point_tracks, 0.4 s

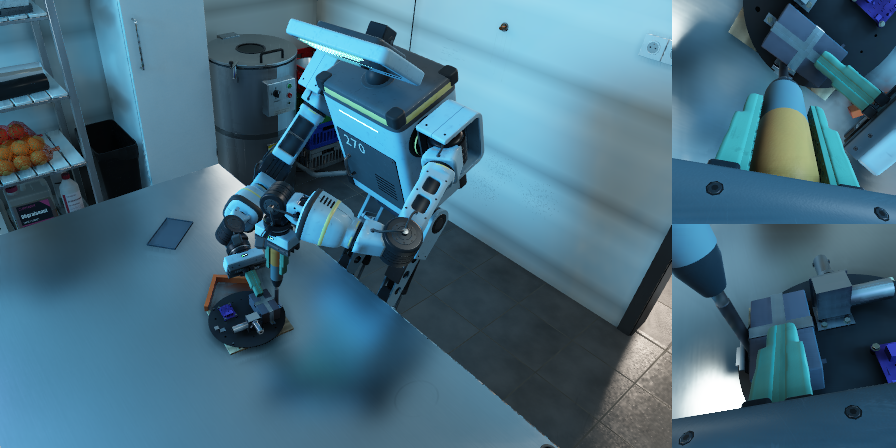R -213 185 1482, 45 80 -39, -86 26 -45, 0. L -156 110 1416, -8 81 58, -81 -39 44, 34. Base. Camera 1113, 5 -80 -60
0: (240.8, 254.5, 1.529)
1: (260.9, 289.3, 1.486)
2: (254.2, 291.6, 1.477)
10: (276.3, 228.2, 1.346)
11: (267.9, 260.7, 1.428)
12: (283.5, 269.4, 1.404)
base: (0.000, 0.000, 0.000)

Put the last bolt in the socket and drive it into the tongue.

0: (241.6, 257.8, 1.539)
1: (261.5, 293.1, 1.500)
2: (254.9, 295.5, 1.492)
10: (276.3, 225.0, 1.340)
11: (272.4, 260.6, 1.414)
12: (278.2, 263.8, 1.405)
